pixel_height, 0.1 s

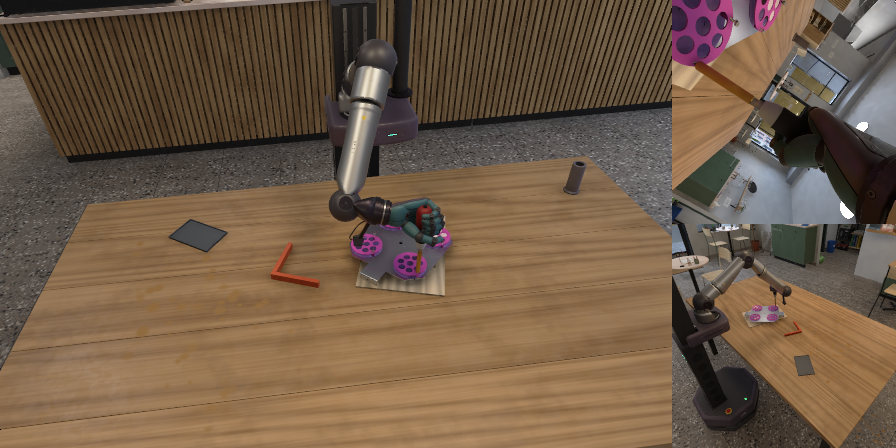R 214 692 797, 70 17 -70, 69 9 72, 0, tips 35 60 104, 19 34 72, 5 33 71, -9 30 66, -22 30 63. Base. Camera 877, -3 62 78, 100 4 0

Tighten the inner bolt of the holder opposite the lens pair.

R444233199500500500500t499503499i500512484m499511488r499511486l501510486
